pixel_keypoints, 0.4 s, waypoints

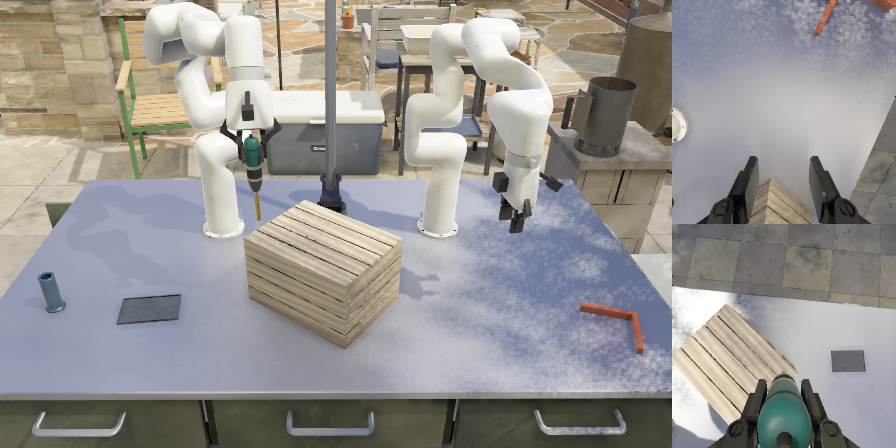R -183 -159 1282, 5 98 17, -99 7 -10, 34. L 417 -15 1389, 0 85 53, 18 52 -83, 50. Camera 976, 0 -85 -53

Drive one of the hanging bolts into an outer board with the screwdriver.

R461313509472395507464396507
